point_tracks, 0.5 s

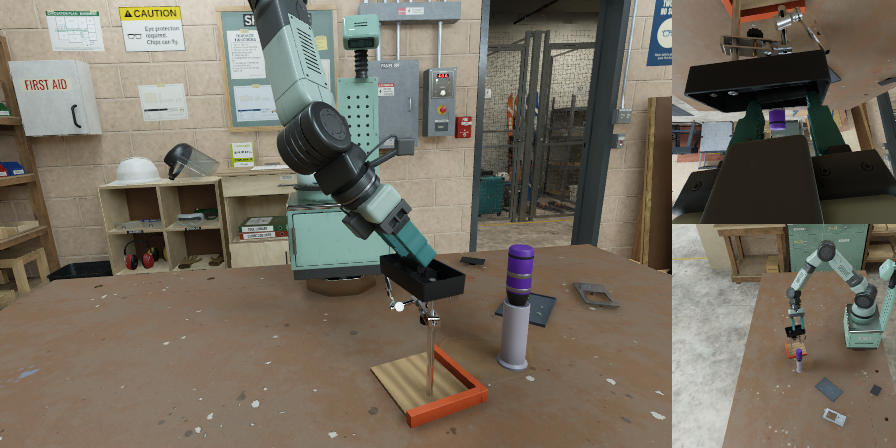R 117 41 541, 65 67 34, -35 -14 93, 48. Camera 391, -4 -97 -24
0: (362.7, 194.3, 0.500)
1: (425.7, 254.8, 0.509)
2: (401.0, 245.6, 0.572)

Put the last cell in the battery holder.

0: (366.4, 199.5, 0.492)
1: (425.0, 260.4, 0.514)
2: (403.8, 249.3, 0.566)
